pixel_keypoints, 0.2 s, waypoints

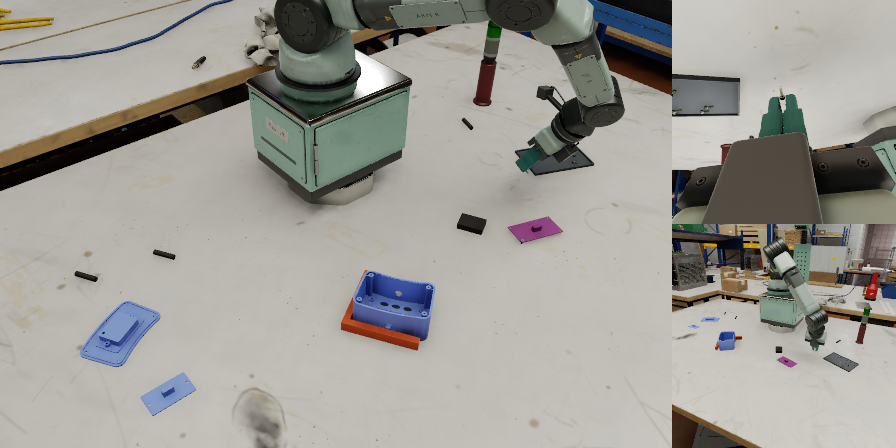R 402 -130 1328, -36 42 83, -76 39 -53, 6. Camera 816, 0 -76 -65

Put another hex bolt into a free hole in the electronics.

R726387475688418479681422482
